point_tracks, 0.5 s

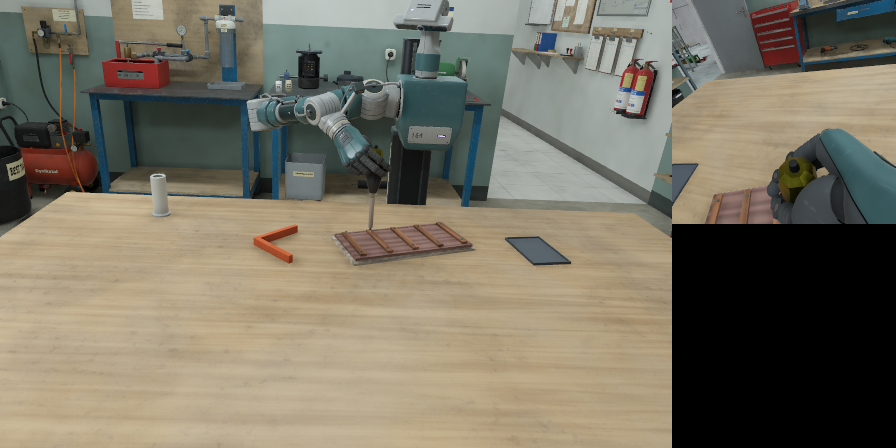R 117 -130 1219, 72 63 29, 0 42 -91, 0, tips 14 40 122, 24 48 123, 6 50 123, -10 44 55, -22 42 51. Base. Camera 527, 4 -92 -38
0: (348.1, 135.0, 1.184)
1: (383.4, 167.6, 1.228)
2: (384.1, 170.3, 1.210)
3: (0.014, 0.040, 0.122)
4: (0.024, 0.048, 0.123)
5: (0.006, 0.050, 0.123)
6: (-0.010, 0.044, 0.055)
7: (-0.022, 0.042, 0.051)
base: (0.000, 0.000, 0.000)

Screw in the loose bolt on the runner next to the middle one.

0: (347.7, 136.1, 1.185)
1: (382.8, 168.7, 1.229)
2: (383.5, 171.4, 1.211)
3: (0.013, 0.069, 0.107)
4: (0.021, 0.039, 0.119)
5: (0.004, 0.035, 0.112)
6: (-0.010, 0.042, 0.057)
7: (-0.021, 0.041, 0.051)
